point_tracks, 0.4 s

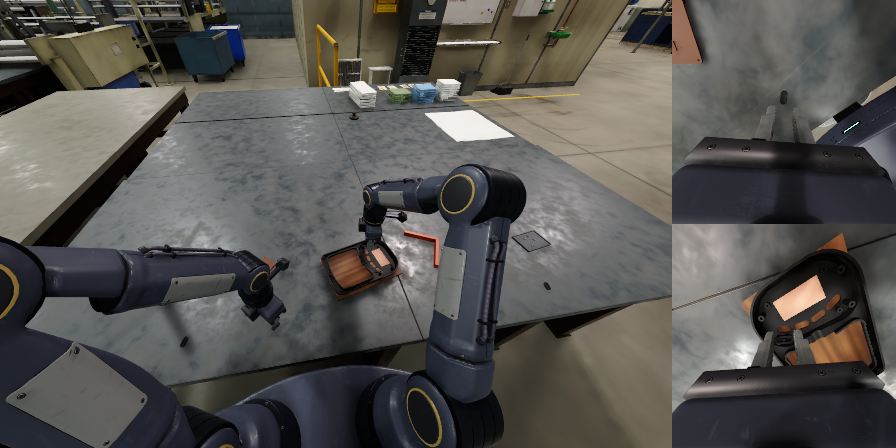R 119 70 803, -1 69 72, -4 72 -69, 28. L -177 250 607, 0 69 72, 79 44 -43, 24. Base. Head -9 46. Camera 685, 0 -69 -72
0: (372.4, 218.9, 0.716)
1: (367.8, 237.4, 0.820)
2: (368.7, 247.8, 0.787)
10: (258.7, 294.8, 0.521)
11: (275.1, 320.4, 0.598)
12: (264.3, 310.4, 0.616)
base: (0.000, 0.000, 0.000)
head: (-0.159, 0.803)

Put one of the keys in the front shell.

0: (372.3, 219.5, 0.718)
1: (367.8, 238.4, 0.820)
2: (368.5, 247.7, 0.790)
10: (258.8, 294.8, 0.521)
11: (275.2, 320.5, 0.598)
12: (264.4, 310.5, 0.616)
